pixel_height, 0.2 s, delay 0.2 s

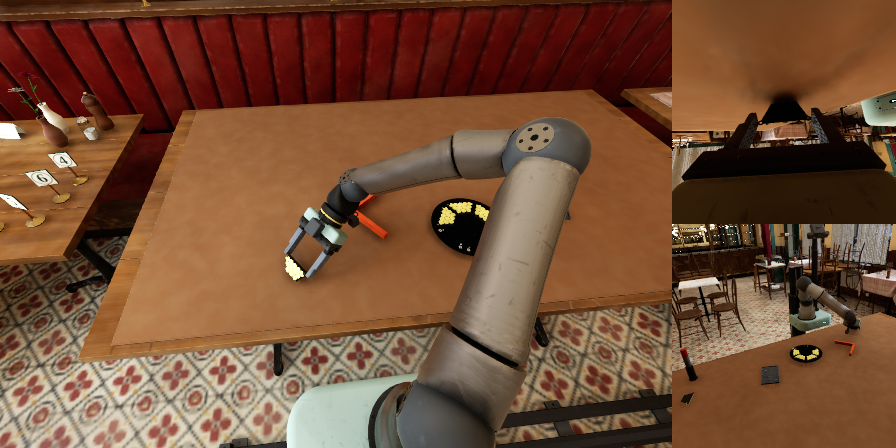R -86 614 395, -58 66 -49, 65 0 -76, 77. Base. Camera 651, 0 77 64, 100 0 0

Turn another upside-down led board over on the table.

R304258034508500491497 B500500500
